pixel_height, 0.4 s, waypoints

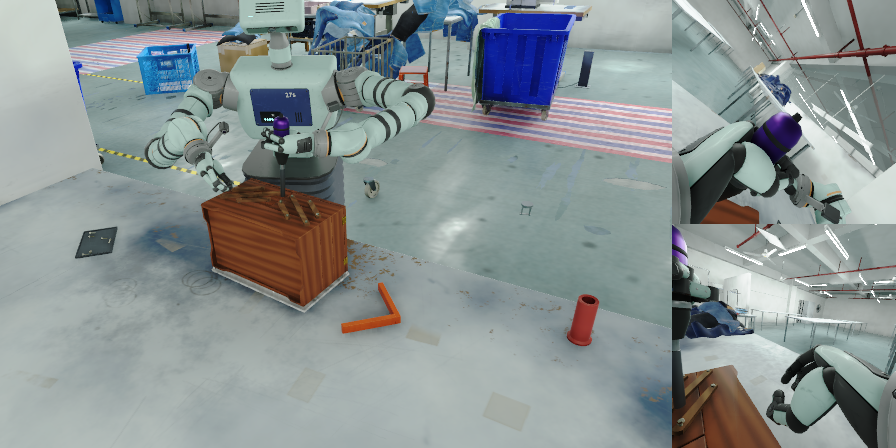R -257 493 1047, 64 72 -25, -9 -26 -96, 4, tips 15 27 91, 15 52 92, 5 36 62. L -178 377 1095, -89 -15 44, 44 -3 90, 0, tips 11 -37 96, 17 -27 98, 5 -37 68. Base. Camera 750, -2 49 87, 100 4 0

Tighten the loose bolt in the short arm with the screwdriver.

R230190257500500500501t500500499i500500500m500500500 L269135371508500513500t514485494i504519484m500501494 B500499500
